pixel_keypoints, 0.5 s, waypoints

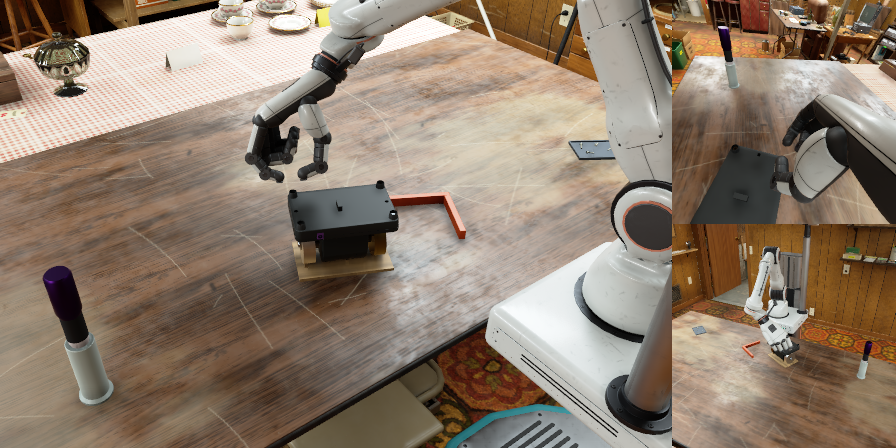R -77 -73 1138, 7 97 21, -100 9 -5, 9, tips 24 45 155, 25 88 157, 8 61 105, -14 57 94, -31 55 84. Camera 766, 0 -80 -60

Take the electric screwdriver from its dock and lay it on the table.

R449327497464431498445433497t501498502i499503504m500500503r500500499l501500500
